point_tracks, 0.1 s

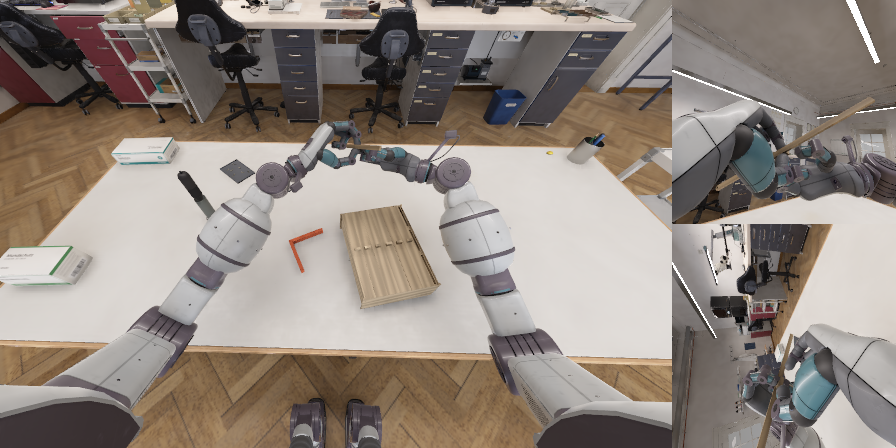R 66 -206 622, -94 -13 -31, -27 -29 92, 17, tips 24 32 133, 25 84 135, 8 54 93. L 64 -214 623, 92 1 38, -12 96 25, 0, tips 25 -44 133, 28 -68 135, 9 -56 78. Base. Camera 714, 0 -59 -81
0: (395.8, 158.1, 0.660)
1: (361.4, 148.7, 0.605)
2: (356.5, 148.8, 0.639)
3: (0.024, 0.032, 0.133)
4: (0.025, 0.084, 0.135)
5: (0.008, 0.054, 0.093)
10: (316.7, 139.4, 0.578)
11: (357.5, 149.8, 0.626)
12: (358.5, 142.3, 0.621)
13: (0.025, -0.044, 0.133)
14: (0.028, -0.068, 0.135)
15: (0.009, -0.056, 0.078)
base: (0.000, 0.000, 0.000)

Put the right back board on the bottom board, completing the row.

0: (394.5, 156.9, 0.657)
1: (359.7, 147.7, 0.602)
2: (354.8, 148.1, 0.637)
3: (0.024, 0.031, 0.133)
4: (0.025, 0.085, 0.135)
5: (0.008, 0.054, 0.092)
13: (0.026, -0.049, 0.132)
14: (0.028, -0.064, 0.133)
15: (0.009, -0.055, 0.078)
